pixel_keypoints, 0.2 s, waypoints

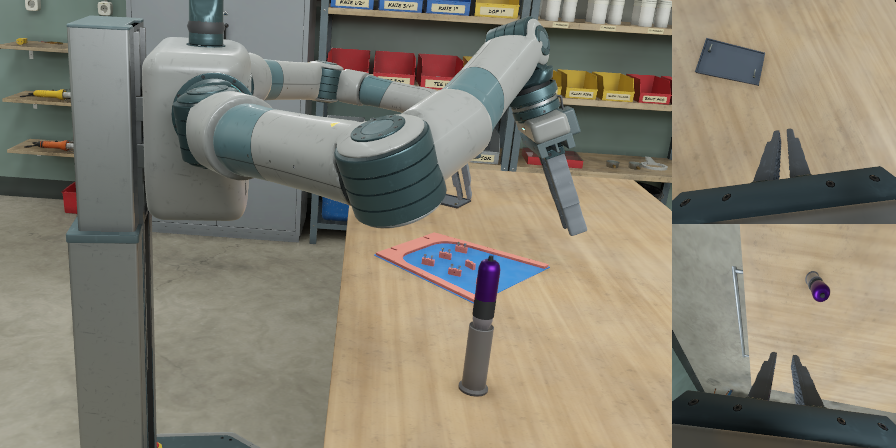R 338 -3 1048, 37 90 23, 5 -26 96, 27. L 344 -81 1964, 26 81 53, 94 -7 -35, 12. Base. Camera 632, 6 -94 -33

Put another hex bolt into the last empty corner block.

R709379500738502500730489500 L616394527630442534619442534 B500500500
